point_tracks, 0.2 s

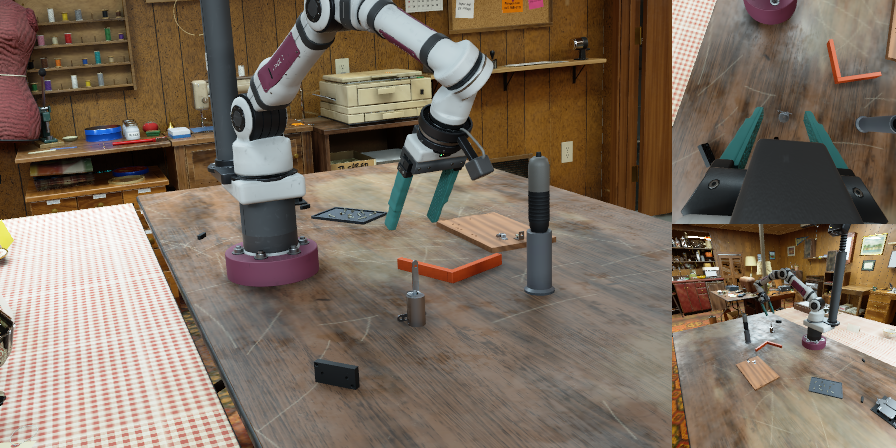R 110 -11 1153, -19 73 65, 89 -16 43, 60. Camera 450, -7 -97 -25
0: (435.2, 148.7, 1.075)
1: (388.2, 219.9, 1.136)
2: (435.7, 211.4, 1.170)

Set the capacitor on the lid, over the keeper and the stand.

0: (436.3, 169.3, 1.063)
1: (392.8, 239.6, 1.131)
2: (443.7, 231.1, 1.157)
